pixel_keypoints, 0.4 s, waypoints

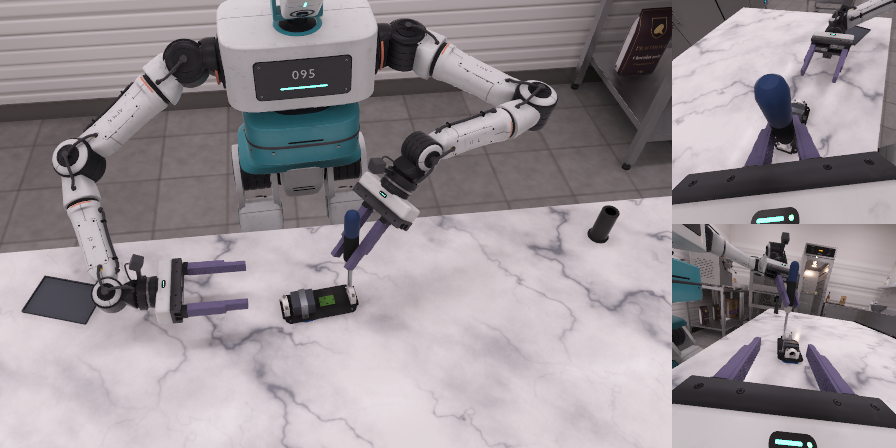R -195 125 1192, 99 -7 15, 15 74 -65, 85. L 17 67 1156, -56 79 23, -62 -59 51, 30. Base. Camera 1821, 0 -66 -76

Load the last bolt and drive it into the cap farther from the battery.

R346595499404559500406620500 L540477504504545497510553511 B500500500
